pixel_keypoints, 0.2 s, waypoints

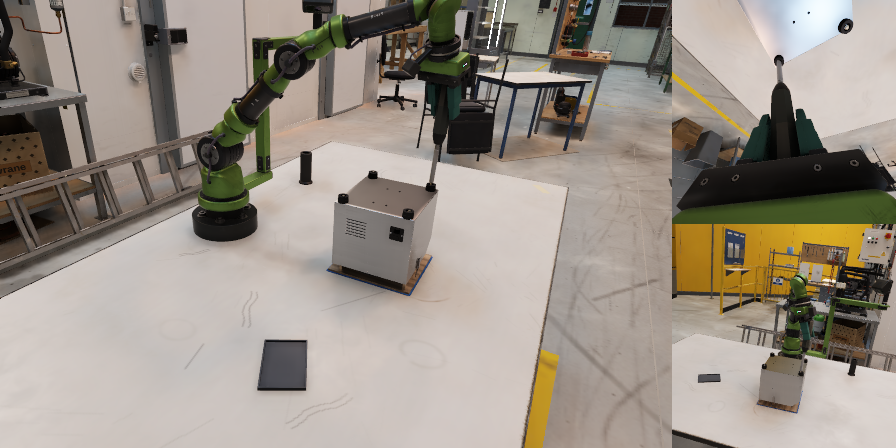R 235 -246 966, 20 73 65, -73 -33 59, 33. Camera 563, 5 -89 -45

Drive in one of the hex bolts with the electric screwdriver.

R605246500612328510604326490
